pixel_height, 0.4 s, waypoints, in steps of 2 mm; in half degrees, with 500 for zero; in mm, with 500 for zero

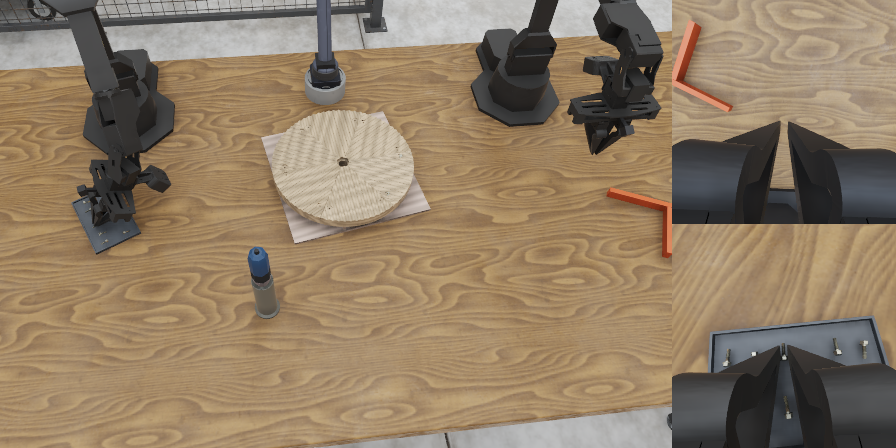R -468 967 630, -47 84 -26, -50 -2 86, 6. L 505 788 692, 2 100 -9, -99 1 -10, 6. Camera 1744, 2 84 55, 100 -2 0

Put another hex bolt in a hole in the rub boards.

R101218400498503495494 L594146478500500500501
